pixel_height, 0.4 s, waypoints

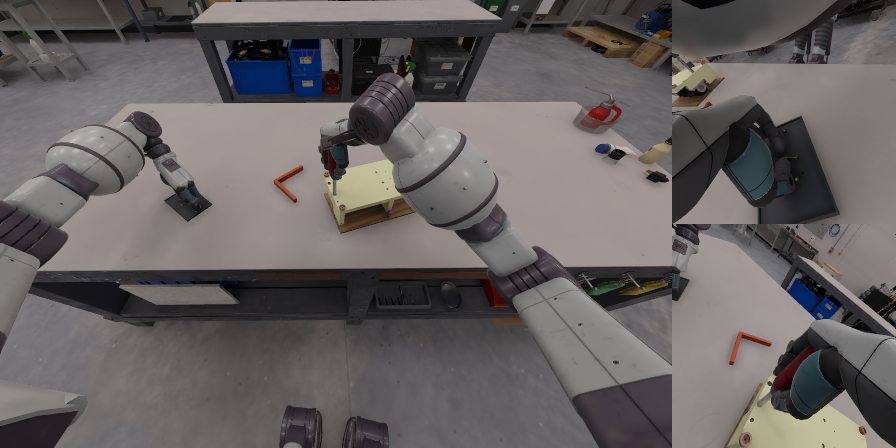R -4 401 480, -5 100 7, -41 -8 91, 24, tips 22 35 153, 34 78 155, 9 79 154. L -514 597 526, -5 99 -10, -85 1 52, 3, tips 24 -42 133, 27 -75 135, 9 -55 93. Base. Head 8 54. Camera 599, 0 81 59, 100 0 0

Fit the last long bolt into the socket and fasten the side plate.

R334168194499500500485t503527491i498486495m499489495 L190202000500500500497t500495500i501507500m500500500 B500500500 E499500
